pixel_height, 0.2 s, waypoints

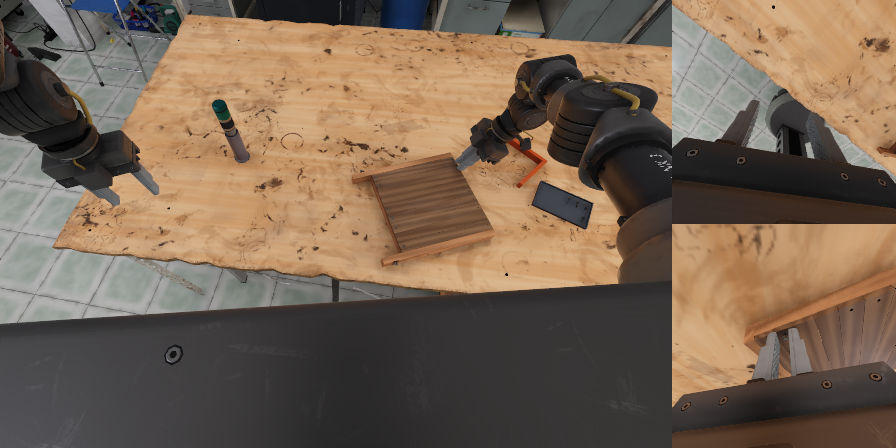R 361 669 519, -38 93 -2, 6 0 -100, 13. L -373 452 284, 0 100 0, 95 0 33, 60. Base. Camera 721, 0 90 44, 100 0 0

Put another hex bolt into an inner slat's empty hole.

R462161058500500500500 L132192269 B500500500
